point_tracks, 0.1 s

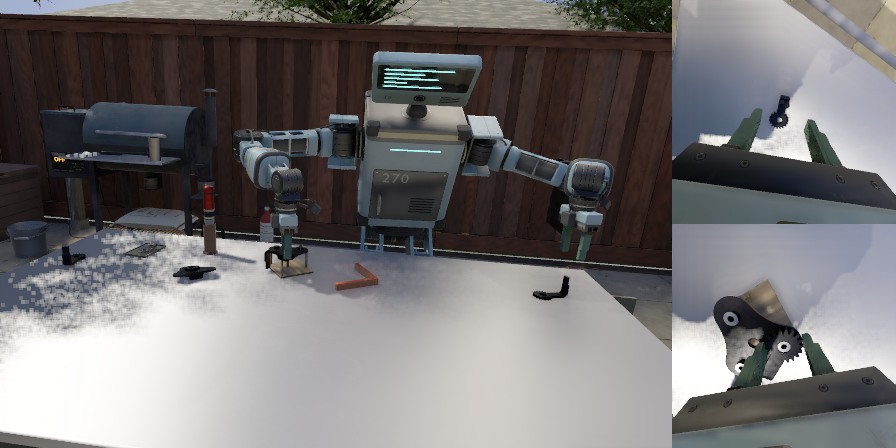R -146 81 1304, -4 96 28, 24 28 -93, 49. L 658 76 1235, -5 96 28, 14 28 -95, 60. Base. Camera 522, 5 -96 -28
0: (285.8, 211.1, 1.271)
1: (283.7, 246.8, 1.336)
2: (286.9, 254.7, 1.272)
10: (580.5, 208.5, 1.201)
11: (581.5, 255.3, 1.197)
12: (562.8, 245.5, 1.273)
base: (0.000, 0.000, 0.000)

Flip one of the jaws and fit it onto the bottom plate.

0: (285.7, 211.8, 1.271)
1: (283.8, 248.0, 1.332)
2: (286.4, 254.8, 1.277)
10: (580.5, 208.4, 1.201)
11: (581.4, 255.3, 1.197)
12: (562.8, 245.5, 1.273)
